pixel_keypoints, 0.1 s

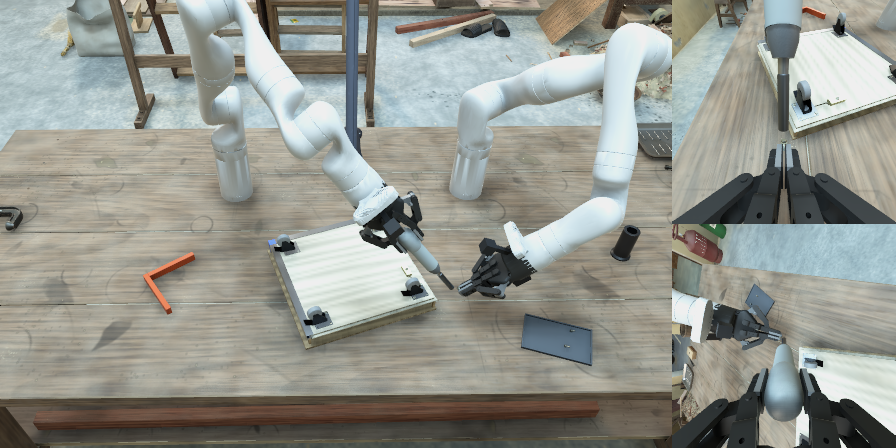R 142 27 1130, 59 61 53, -77 62 15, 34. L 293 139 1239, -73 50 46, -2 -68 73, 1. Camera 1812, 0 -73 -69

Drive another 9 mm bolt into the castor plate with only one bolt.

R532468504575510503558531502 L679554500631589498632596502
